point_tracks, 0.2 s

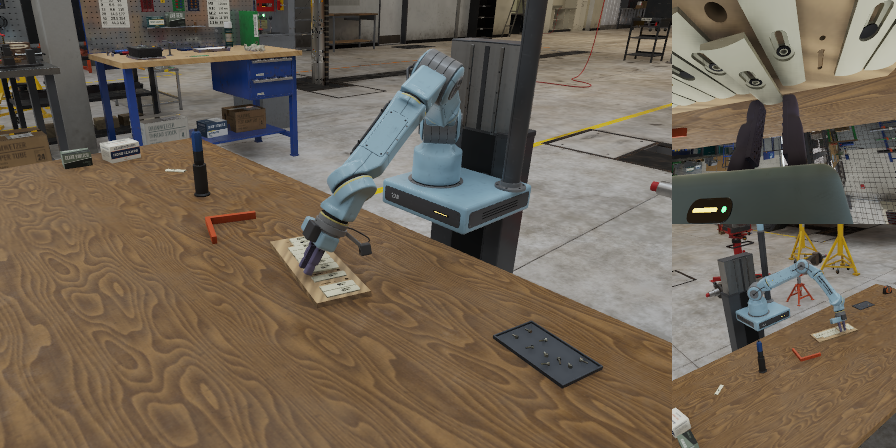R -56 91 1079, -46 87 18, 38 38 -84, 19. Base. Camera 551, 0 -92 -40
0: (334.2, 216.2, 1.057)
1: (304.6, 262.7, 1.096)
2: (311.0, 271.2, 1.063)
base: (0.000, 0.000, 0.000)

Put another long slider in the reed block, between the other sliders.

0: (334.5, 217.8, 1.059)
1: (305.4, 264.8, 1.096)
2: (310.8, 272.0, 1.068)
